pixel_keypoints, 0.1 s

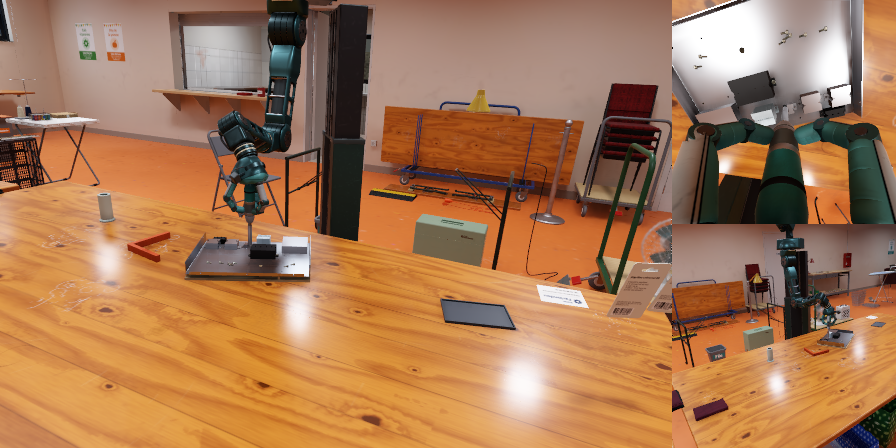R -240 -30 1166, -6 94 32, -75 -26 61, 24, tips 0 -21 135, 18 11 135, -16 9 135. Base. Camera 494, 5 -94 -34

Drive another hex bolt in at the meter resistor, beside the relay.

R413421501417486505411482497t500515491i480488485m519489485 B500500500
